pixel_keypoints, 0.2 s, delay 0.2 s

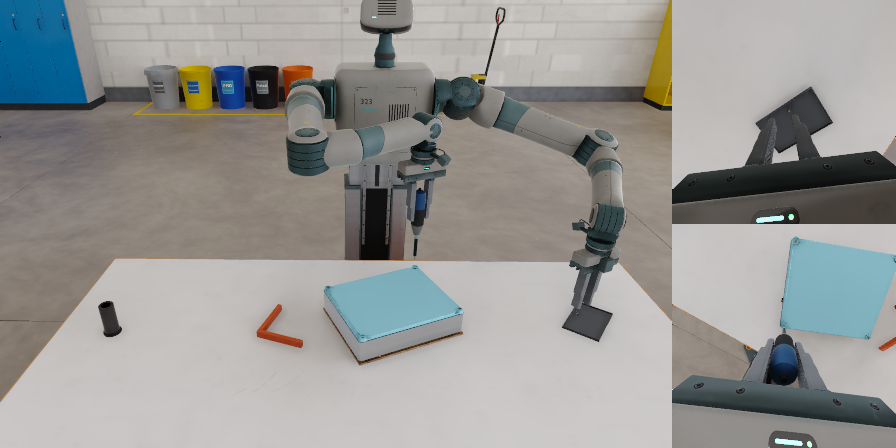R 236 -27 1448, 0 88 47, -93 18 -33, 37. L 683 215 1396, -3 89 46, 90 -17 39, 30. Base. Camera 896, -1 -89 -46

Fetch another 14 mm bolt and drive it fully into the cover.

R584428501584485497578487505 L753568510751620507737625512 B500500500
